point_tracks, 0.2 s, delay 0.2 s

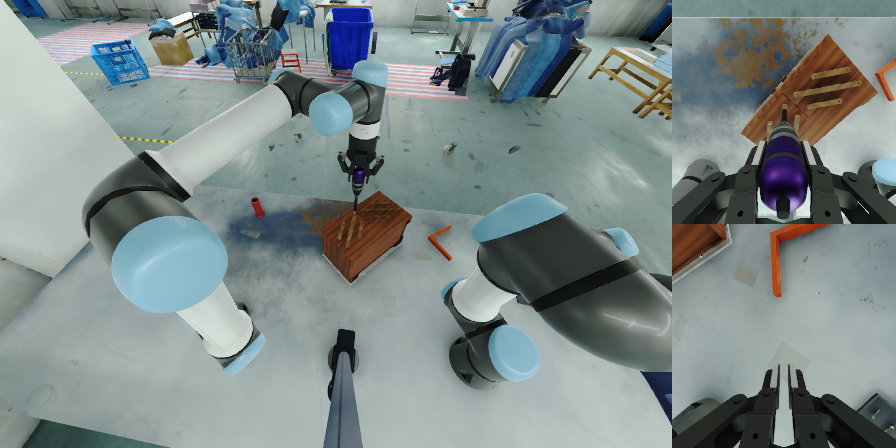R 598 157 793, -45 40 80, 84 -11 53, 9. L 70 -146 695, -1 61 79, 99 12 -8, 36. Camera 856, 0 -60 -80
0: (544.4, 258.3, 0.697)
1: (502.0, 268.3, 0.786)
2: (505.6, 266.6, 0.801)
10: (361.6, 141.2, 0.600)
11: (366.6, 177.0, 0.693)
12: (348.7, 175.1, 0.697)

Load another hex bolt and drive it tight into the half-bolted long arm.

0: (555.9, 263.9, 0.704)
1: (516.4, 275.1, 0.800)
2: (522.2, 274.7, 0.808)
10: (361.7, 140.9, 0.599)
11: (365.0, 176.6, 0.692)
12: (350.3, 175.0, 0.696)
